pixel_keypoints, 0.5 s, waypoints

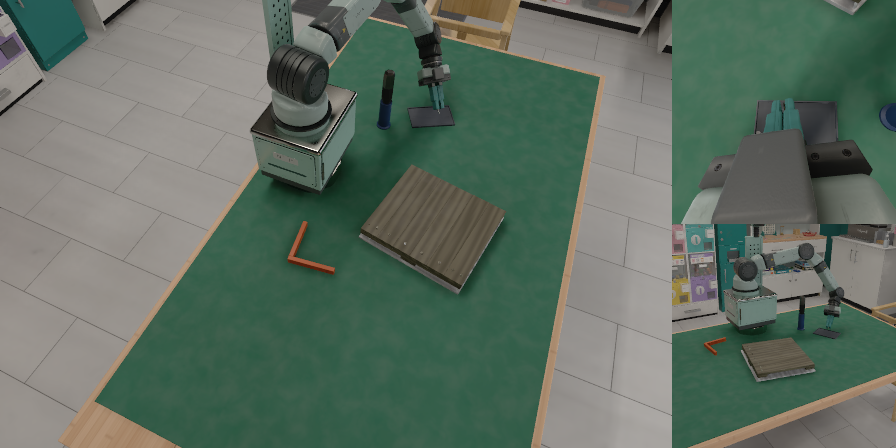R 340 -394 1528, 19 97 17, -96 22 -16, 6. Camera 1108, 0 -56 -83

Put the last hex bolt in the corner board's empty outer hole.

R598307389605359427602362425
